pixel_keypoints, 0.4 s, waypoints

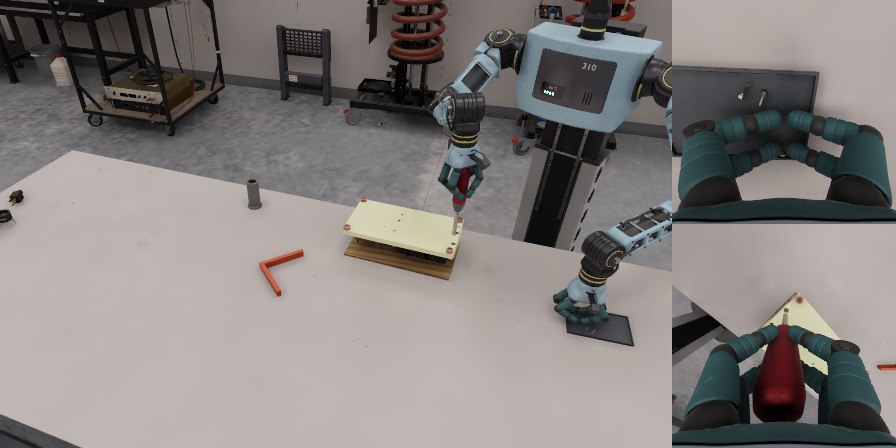R 310 -82 1252, 6 82 57, -91 28 -31, 7, tips 19 -13 129, 19 11 129, -19 8 128, -19 -10 128. L 601 241 1251, -1 82 57, -97 -15 21, 4, tips 19 10 109, 19 -10 109, -19 -10 109, -19 10 109. Base. Camera 929, 0 -81 -59

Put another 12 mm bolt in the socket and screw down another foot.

R626385499625448498618451500t499507497i501487494m501490496r501512495 L751589502733643501740645502t500495500i500505500m500505501r500496500 B500500500
